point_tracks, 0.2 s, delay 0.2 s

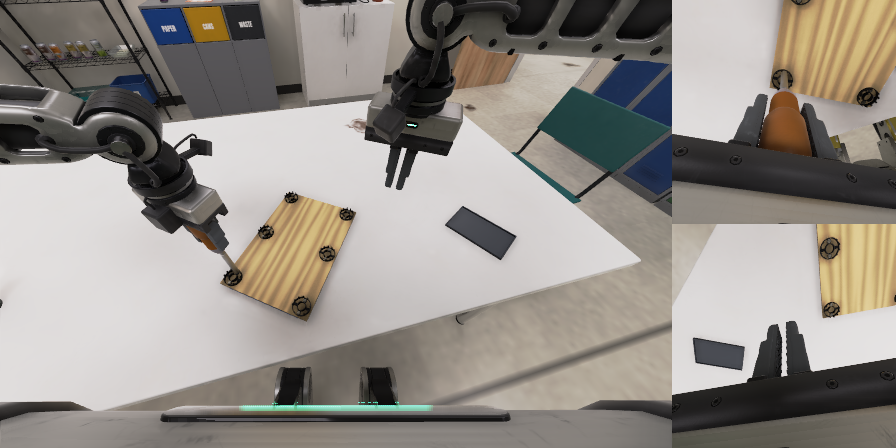R 99 -74 371, 0 62 79, -94 -27 21, 7. L -224 26 402, 0 62 78, 92 31 -25, 37. Base. Head 0 52. Camera 480, 0 -62 -79
0: (415.2, 103.7, 0.277)
1: (402.8, 180.6, 0.368)
2: (386.5, 176.8, 0.374)
10: (171.8, 188.0, 0.308)
11: (222.5, 243.0, 0.395)
12: (197.8, 232.7, 0.409)
base: (0.000, 0.000, 0.000)
head: (-0.002, 0.908)

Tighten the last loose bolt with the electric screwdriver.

0: (415.3, 103.7, 0.277)
1: (403.3, 180.7, 0.368)
2: (386.1, 176.7, 0.374)
10: (172.2, 189.5, 0.309)
11: (220.5, 243.1, 0.397)
12: (200.2, 234.5, 0.408)
head: (0.000, 0.906)
